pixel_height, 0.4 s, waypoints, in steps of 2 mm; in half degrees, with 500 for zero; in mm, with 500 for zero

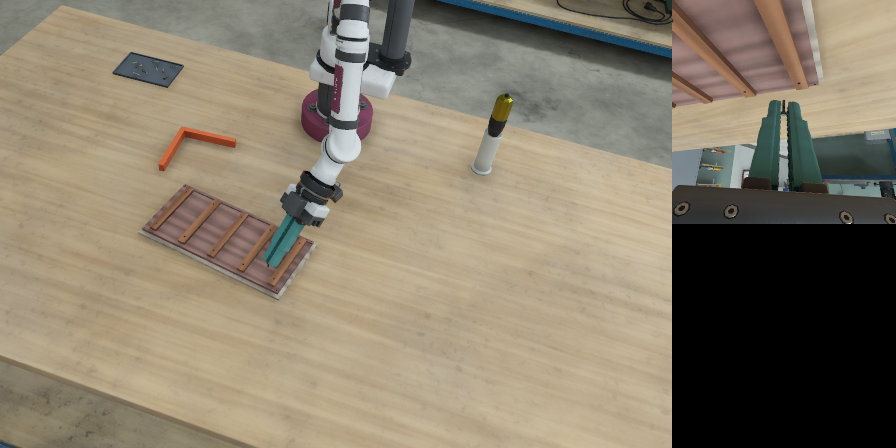R -34 959 753, -45 77 -45, 67 -4 -74, 6. Camera 1781, 7 75 66, 100 -9 0

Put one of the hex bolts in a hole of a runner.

R276266405497494502494
